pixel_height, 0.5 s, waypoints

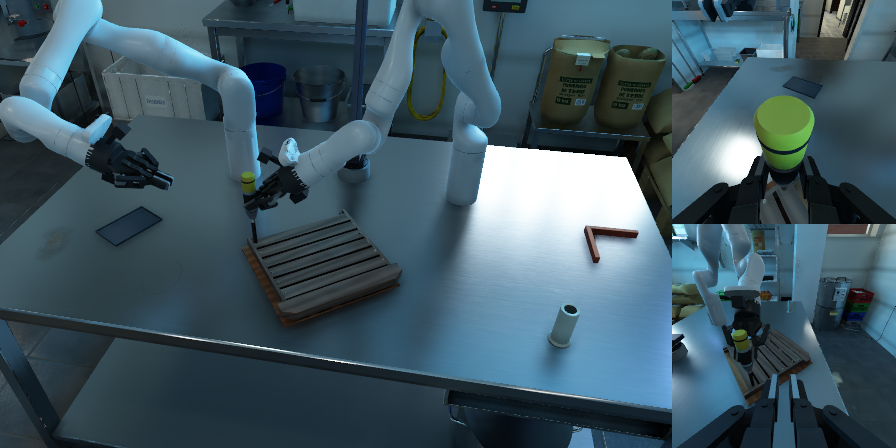R -382 640 984, 91 38 -17, -18 0 -98, 11. L -193 741 1051, -81 58 8, 10 0 99, 31. Camera 914, 0 61 79, 100 0 0

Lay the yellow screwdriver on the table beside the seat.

R159178275 L254198176500500500469
